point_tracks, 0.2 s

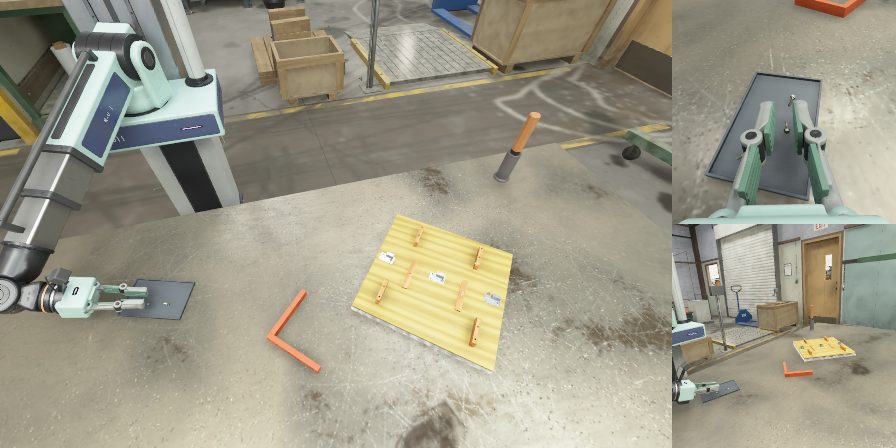R -448 167 687, 93 10 35, 16 76 -63, 16. Base. Camera 670, -1 -64 -77
0: (71.8, 296.1, 0.644)
1: (139.3, 289.5, 0.698)
2: (135.3, 304.2, 0.675)
base: (0.000, 0.000, 0.000)

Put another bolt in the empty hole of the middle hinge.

0: (73.2, 297.3, 0.648)
1: (140.3, 290.6, 0.702)
2: (136.3, 305.3, 0.679)
